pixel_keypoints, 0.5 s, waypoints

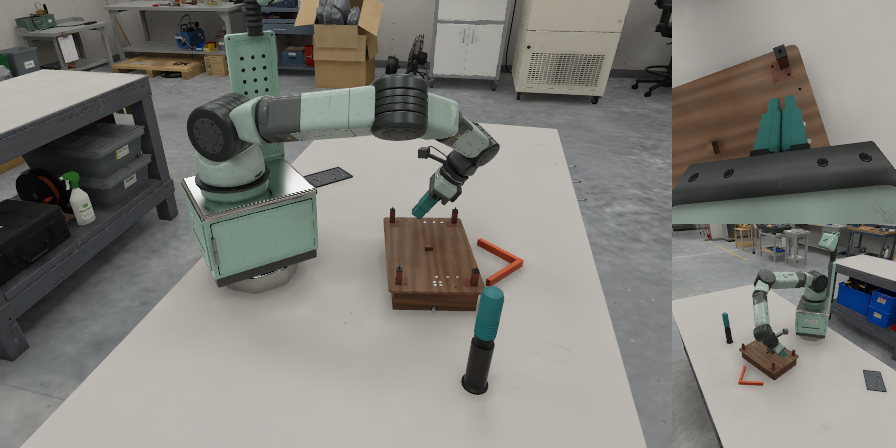R 213 -32 1177, -52 67 54, 20 -51 83, 6. Camera 697, -2 -85 -52

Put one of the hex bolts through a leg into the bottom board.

R624452351615526361616520357
